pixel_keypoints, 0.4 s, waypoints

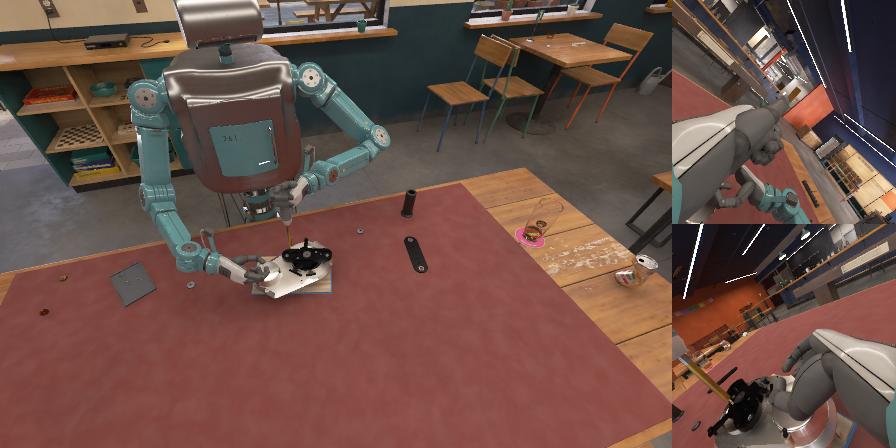R -202 122 926, 82 -12 56, 50 61 -61, 4, tips 18 33 107, 18 61 108, 7 43 74. L -200 -73 827, -98 10 -20, -21 -68 70, 0, tips 65 -95 79, 21 -36 70, 5 -34 67. Base. Camera 850, 1 -70 -71

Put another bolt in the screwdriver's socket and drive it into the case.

R399567500438558500439563505t500500501i500499500m500500500 L477459520433461521434468521t499499500i500497495m500497494
